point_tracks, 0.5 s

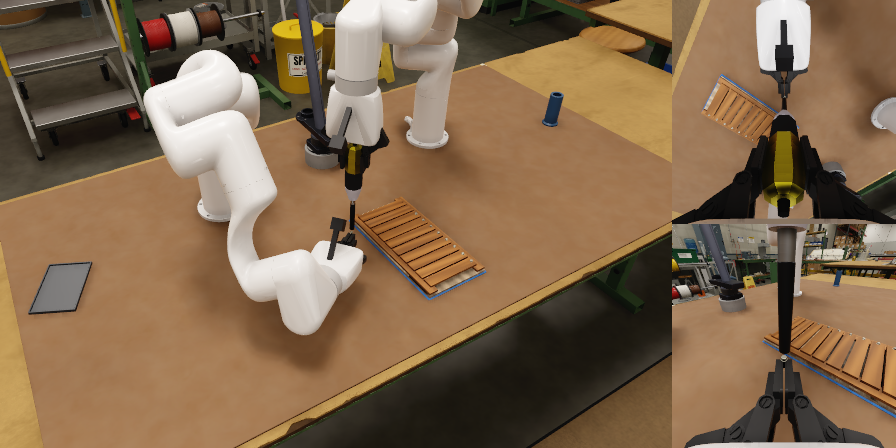R 26 44 1230, 33 -45 83, 94 21 -26, 2. L 36 -130 1113, 0 76 65, -94 -23 26, 33. Camera 900, -1 -77 -64
0: (328.3, 272.3, 1.130)
1: (342.3, 242.1, 1.233)
2: (351.9, 244.3, 1.227)
10: (354.8, 100.6, 1.035)
11: (340.4, 153.5, 1.120)
12: (366.3, 158.8, 1.105)

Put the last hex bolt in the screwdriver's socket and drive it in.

0: (328.8, 270.5, 1.127)
1: (343.2, 240.5, 1.229)
2: (352.0, 242.5, 1.224)
10: (354.7, 100.0, 1.034)
11: (348.3, 154.6, 1.114)
12: (358.1, 156.6, 1.109)
